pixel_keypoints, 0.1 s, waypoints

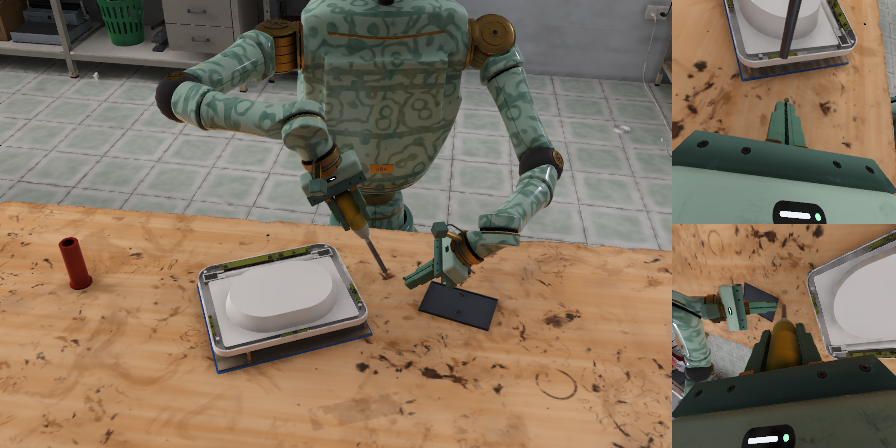R 36 -11 1176, 44 75 49, -89 43 14, 33. L 154 116 1274, -72 49 49, 12 -60 79, 2. Base. Camera 937, 0 -80 -60

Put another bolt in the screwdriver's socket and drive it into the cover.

R498421516533490515524497511 L622542500575580498574588502 B500500500
